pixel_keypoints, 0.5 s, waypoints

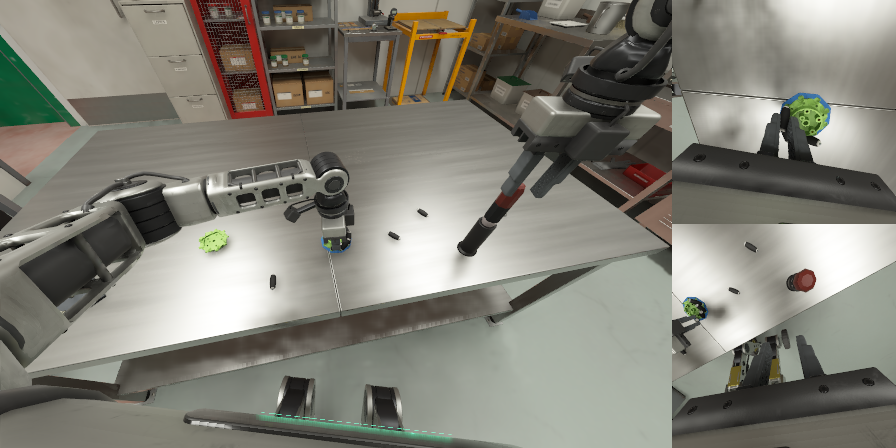R 291 -56 344, 0 64 77, 100 7 -6, 34. L 0 45 559, 6 65 76, -5 -76 65, 12. Base. Head 5 50. Camera 497, 0 -64 -77

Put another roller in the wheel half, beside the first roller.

R755322500 L495477507499521501499532510 B500500500
